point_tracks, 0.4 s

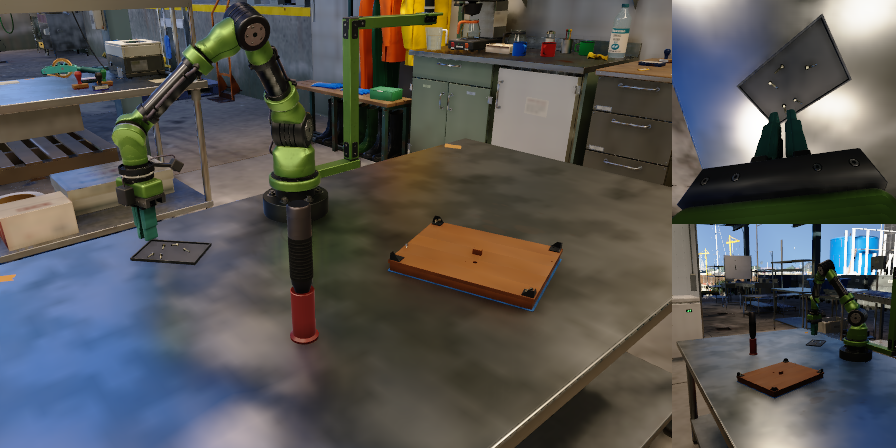R -405 19 1147, 1 92 40, 82 22 -53, 11. Camera 534, -2 -91 -40
0: (137.5, 178.6, 1.099)
1: (142.0, 230.0, 1.155)
2: (151.1, 233.3, 1.139)

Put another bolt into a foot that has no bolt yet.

0: (145.3, 193.6, 1.122)
1: (149.7, 243.1, 1.179)
2: (158.6, 246.6, 1.163)
